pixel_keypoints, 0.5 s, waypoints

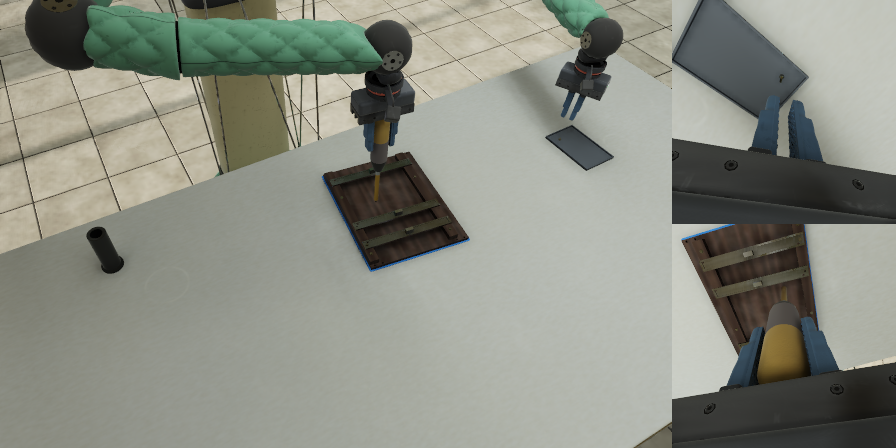R 87 -164 1081, 1 65 76, -94 27 -22, 35. L 597 -284 1395, -3 67 74, -83 -43 35, 11. Base. Camera 966, -1 -65 -76

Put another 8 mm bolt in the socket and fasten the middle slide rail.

R524343512532409510512418512 L746278505724334506736341506 B500500500
